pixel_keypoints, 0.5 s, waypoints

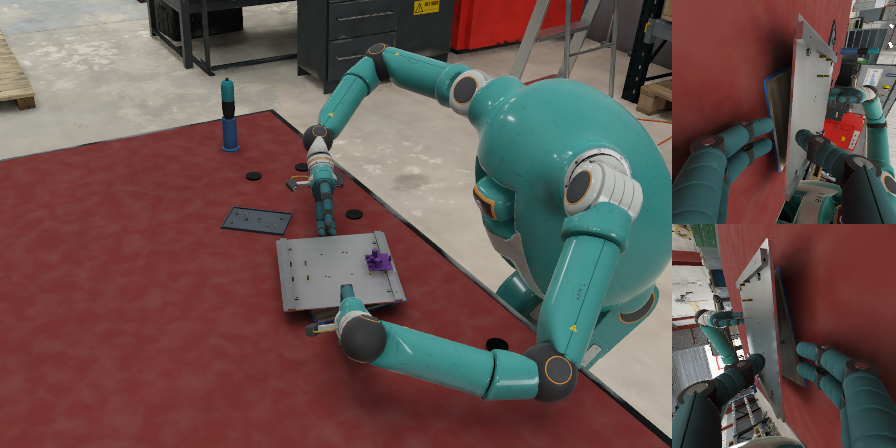R -18 4 1655, 11 86 -50, -4 51 86, 32, tips 0 -28 146, 12 21 147, -12 21 147. L 18 165 1406, -10 -6 99, -6 -100 -6, 22, tips 0 20 145, 12 -19 147, -12 -19 146. Base. Camera 913, 2 -86 -52

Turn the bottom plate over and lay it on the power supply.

R486434500491498508491505492t500518494i500489496m500488496 L517649500508611500509649500t500500500i500499500m500500500
